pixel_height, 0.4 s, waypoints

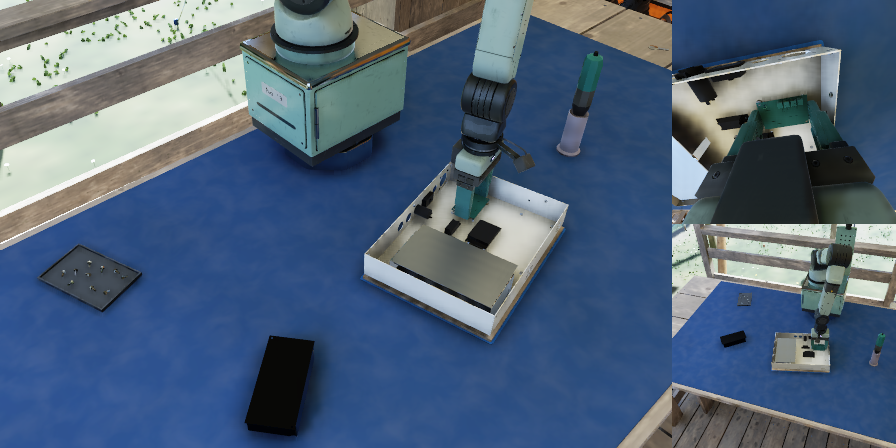R 251 798 936, 1 100 0, 56 0 83, 65. Camera 830, 0 68 74, 100 0 0

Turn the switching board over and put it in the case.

R471201028500500501490
